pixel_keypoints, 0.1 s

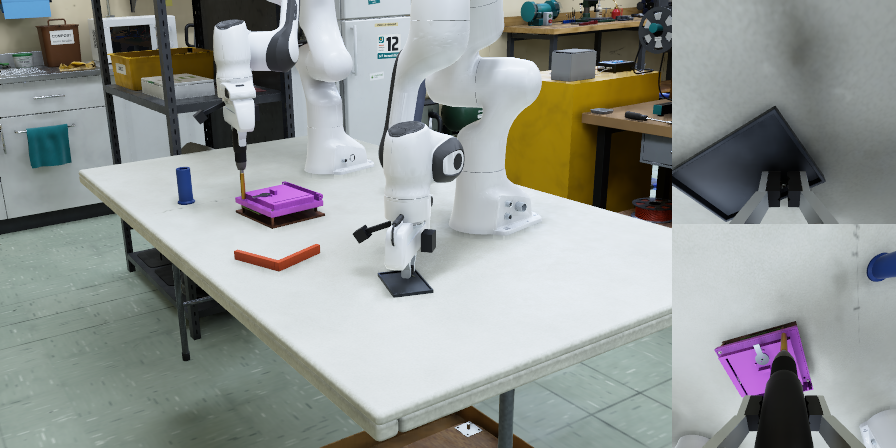R -241 -212 1858, 5 95 31, -33 -28 90, 34. L 141 89 1457, 4 95 31, 35 -30 89, 6. Camera 555, -4 -95 -31

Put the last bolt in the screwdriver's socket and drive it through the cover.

R399303501406376503402372498 L570479500572564498569569502
